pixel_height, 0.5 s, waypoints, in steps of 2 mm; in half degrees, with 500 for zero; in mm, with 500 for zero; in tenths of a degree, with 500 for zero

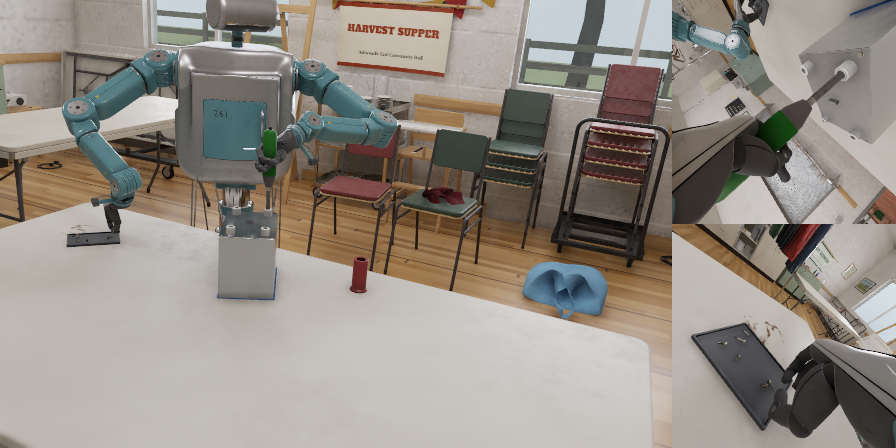R -630 674 1722, -3 100 6, -54 -7 84, 3, tips 17 34 106, 18 61 108, 7 43 74. L -137 381 1505, 10 20 -98, 98 -17 7, 0, tips 18 -62 117, 22 -67 124, 5 -38 120. Base. Camera 1459, 2 33 94, 100 -7 0

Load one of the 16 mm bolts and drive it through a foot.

R113231393500500500501t500500500i500500500m500500499 L271167537500500500500t505484490i499516495m500504497
